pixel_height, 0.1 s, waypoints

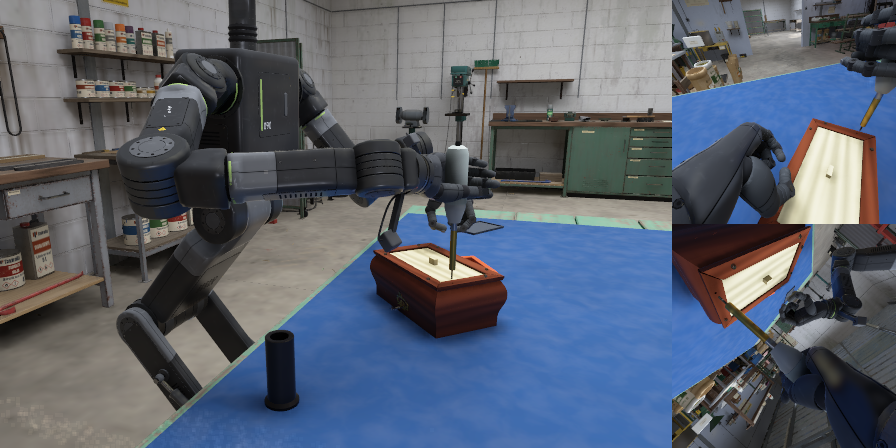R 248 142 803, 100 8 0, -2 19 98, 0, tips 18 67 115, 21 78 126, 4 42 122, -12 59 120, -28 64 109. L 227 266 994, -18 86 -48, -93 0 36, 2, tips 17 -35 106, 18 -59 108, 7 -44 74, -10 -41 66, -21 -39 60. Base. Camera 401, 0 24 97, 100 1 0

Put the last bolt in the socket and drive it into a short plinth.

R490193253500500500500t501519487i500495500m501494497r500500500l500500500 L448234135499500500499t500500500i500500500m500500499r500500499l500499499 B500500500
